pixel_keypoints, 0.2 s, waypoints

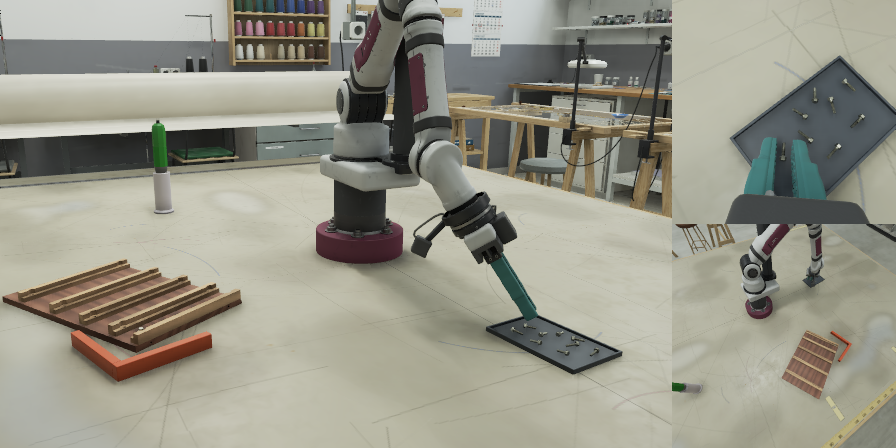R 267 117 893, 54 83 10, -21 25 -94, 12. Camera 379, 0 -97 -26

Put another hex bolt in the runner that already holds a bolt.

R644521500688621501690634501
